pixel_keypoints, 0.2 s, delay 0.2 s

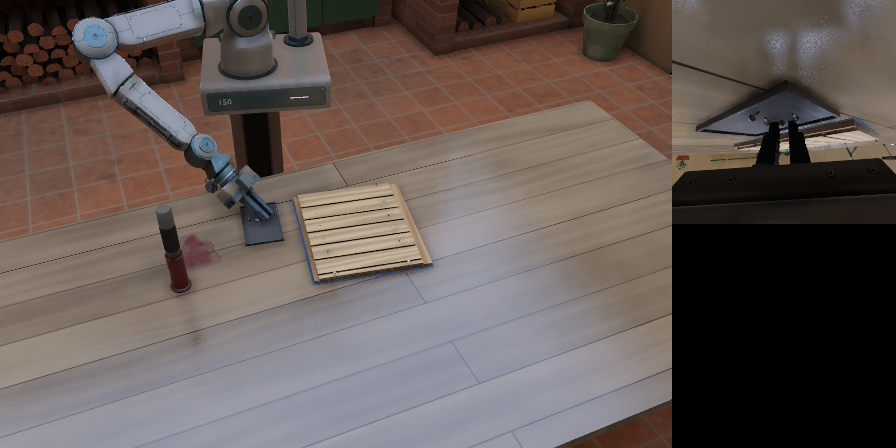R -180 -27 1655, 70 69 18, 43 -60 67, 10. Base. Camera 1097, 0 -75 -66

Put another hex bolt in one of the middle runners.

R393433501424487501430477501 B500500500
